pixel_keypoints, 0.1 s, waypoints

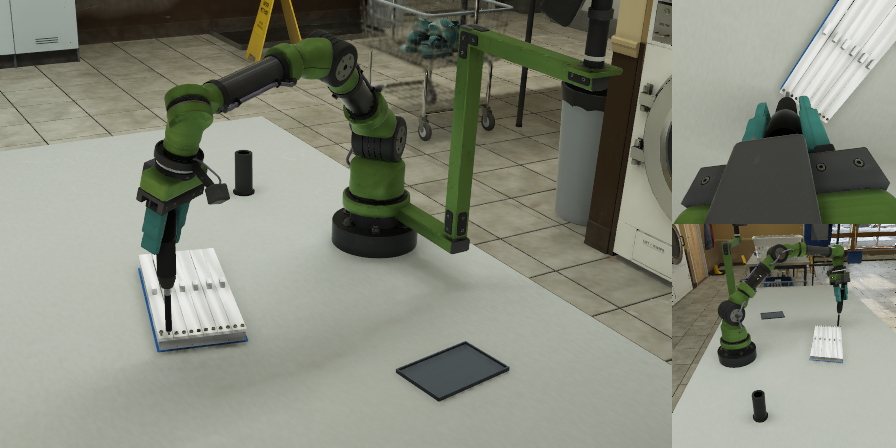R -259 21 1418, -27 82 51, 50 -34 80, 36. Camera 1538, 3 -92 -40

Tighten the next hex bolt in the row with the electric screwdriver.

R339422503321527513331520493
